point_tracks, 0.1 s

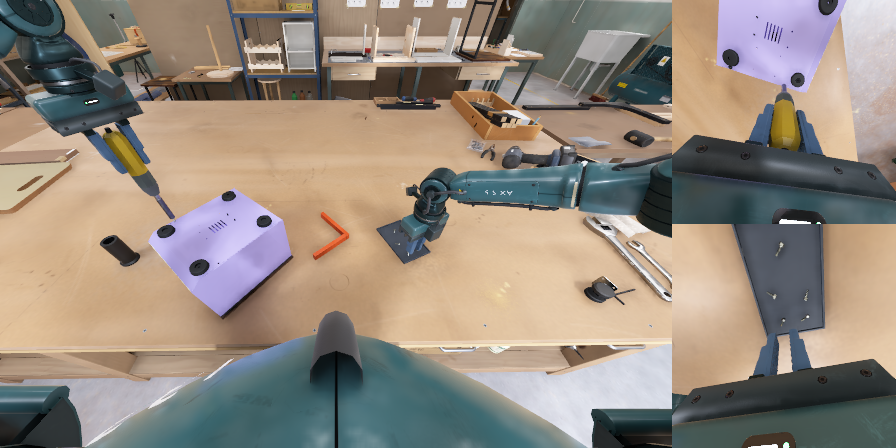R 216 64 621, 0 69 72, 89 -33 31, 17. L -382 -117 418, 0 70 72, -56 60 -58, 30. Base. Head 0 46. Camera 539, 0 -69 -72
0: (425.6, 215.0, 0.535)
1: (407.8, 248.6, 0.615)
2: (418.2, 243.8, 0.627)
10: (76.9, 87.7, 0.332)
11: (115.3, 166.4, 0.404)
12: (144.1, 154.8, 0.432)
base: (0.000, 0.000, 0.000)
head: (0.001, 0.803)

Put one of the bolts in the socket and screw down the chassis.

0: (425.7, 215.1, 0.535)
1: (407.9, 248.6, 0.615)
2: (418.2, 243.9, 0.627)
10: (74.2, 88.2, 0.330)
11: (122.5, 163.4, 0.411)
12: (134.2, 158.6, 0.422)
head: (0.002, 0.801)
